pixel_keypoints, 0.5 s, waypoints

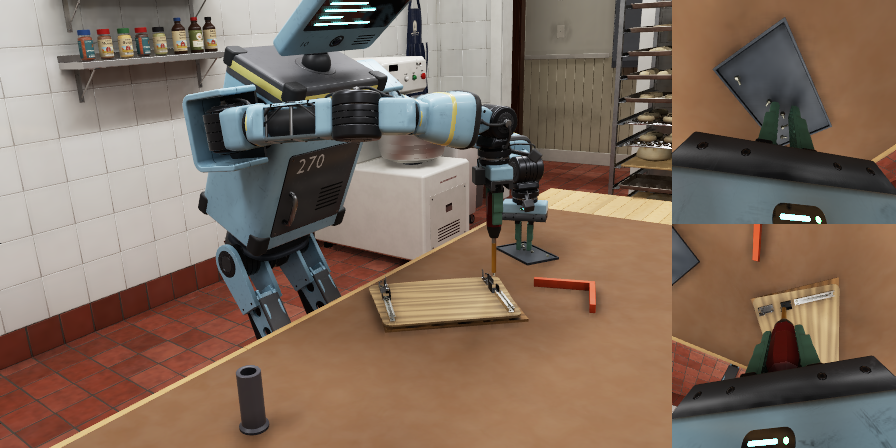R 346 -16 1391, 7 95 29, 5 29 -96, 30. L 502 56 1699, 6 96 28, -92 -6 40, 15. Base. Camera 1352, -6 -96 -29

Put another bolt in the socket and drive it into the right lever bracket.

R656406500655485490657488510 L686466501680530500690532502 B500500500
